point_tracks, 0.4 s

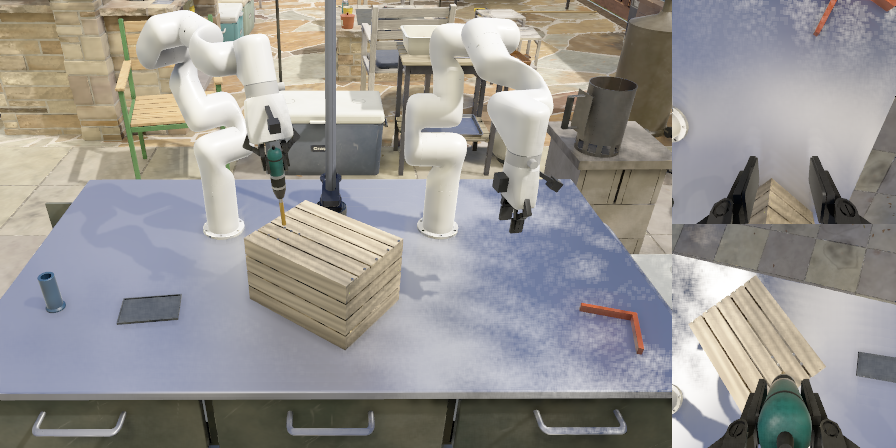R -140 -144 1347, 17 97 20, -96 21 -20, 34. L 417 -15 1389, 0 85 53, 18 52 -83, 50. Camera 976, 0 -85 -53
0: (264.4, 108.4, 1.323)
1: (285.7, 158.5, 1.353)
2: (262.9, 162.9, 1.342)
10: (519.2, 171.8, 1.325)
11: (517.0, 224.7, 1.359)
12: (504.3, 209.4, 1.418)

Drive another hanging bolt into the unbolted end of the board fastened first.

0: (262.7, 112.2, 1.323)
1: (277.9, 163.3, 1.350)
2: (269.4, 165.1, 1.347)
